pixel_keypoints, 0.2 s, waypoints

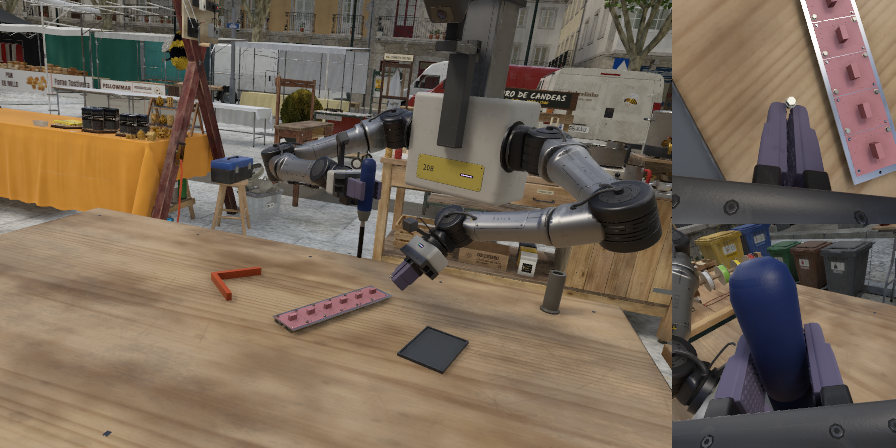R 69 -72 1011, 49 27 -83, -87 7 -49, 31. L 139 124 1045, -73 68 -4, -33 -31 89, 3. Base. Camera 501, 9 -96 -28

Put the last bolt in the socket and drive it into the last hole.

R503432500535448492527448508 L587528532541568525547577520 B500500500
